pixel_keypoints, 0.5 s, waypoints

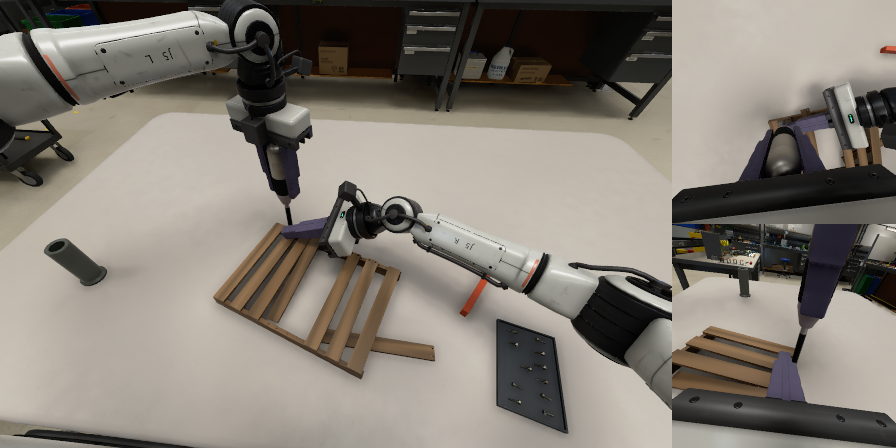R -104 19 604, -85 13 52, 28 -72 64, 0. L -102 -73 534, 2 64 77, 87 37 -33, 36. Base. Head 6 48. Camera 507, 0 -67 -74

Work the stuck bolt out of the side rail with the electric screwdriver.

R499507515453523518456513517 L434363493451446508443441486 B500500500
